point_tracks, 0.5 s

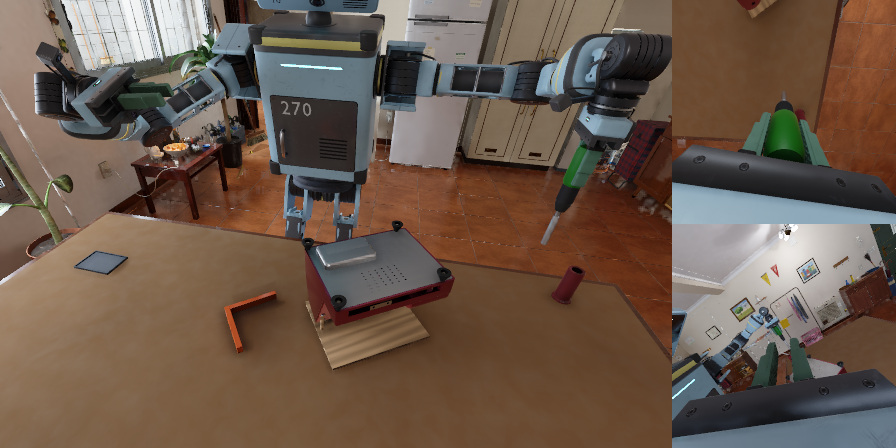R -292 -214 539, 97 6 -21, -18 79 -59, 18. L 475 -96 641, -4 84 55, 36 -50 79, 37. Base. Camera 649, 3 -83 -55
0: (99.8, 95.8, 0.565)
1: (164.7, 87.7, 0.550)
2: (153.3, 100.5, 0.528)
10: (606.0, 112.4, 0.576)
11: (572.6, 169.2, 0.664)
12: (579.3, 180.3, 0.618)
base: (0.000, 0.000, 0.000)

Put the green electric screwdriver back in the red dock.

0: (99.8, 95.9, 0.565)
1: (164.7, 87.8, 0.550)
2: (153.3, 100.6, 0.528)
10: (639.3, 126.3, 0.625)
11: (606.8, 180.9, 0.698)
12: (609.7, 184.7, 0.683)
